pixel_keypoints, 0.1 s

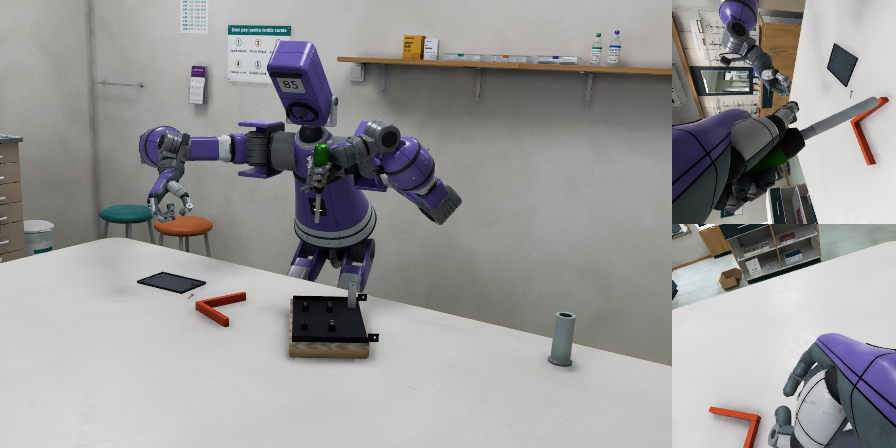R -375 -11 1602, 58 79 -22, -74 40 -54, 5, tips 17 32 106, 18 61 107, 7 43 74, -10 40 66. L -56 -74 1506, -36 74 -57, 92 18 -34, 0, tips 66 -95 79, 21 -31 72, 5 -28 60, -10 -25 55. Base. Camera 1324, 4 -97 -23

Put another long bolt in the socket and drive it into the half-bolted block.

R318434500349487501338495499t500500500i500499500m500500500r500500500 L518405518498447511491446513t499500501i501500494m500496498r499496496 B500500500
